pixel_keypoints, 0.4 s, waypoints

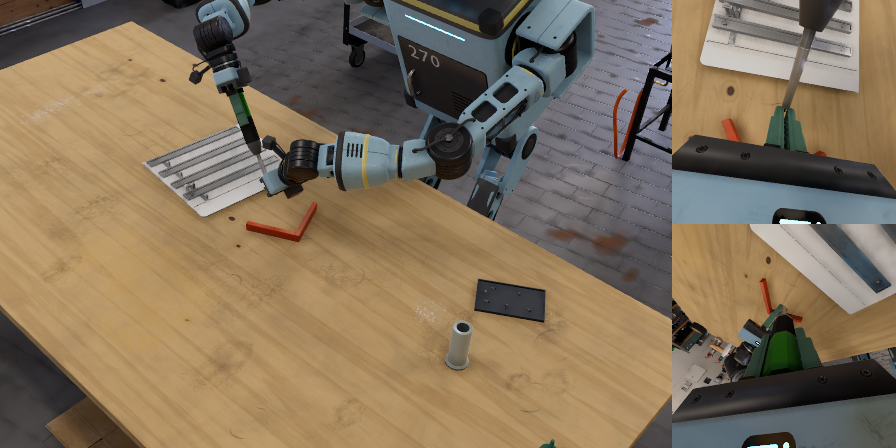R -214 -246 1967, 34 93 14, 11 -19 98, 33. L -148 -79 1983, -38 28 88, 80 -37 47, 3. Base. Camera 2036, 3 -77 -64

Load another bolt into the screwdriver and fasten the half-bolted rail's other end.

R391267500407341508409340491 L455423498443444499432451498 B500500500
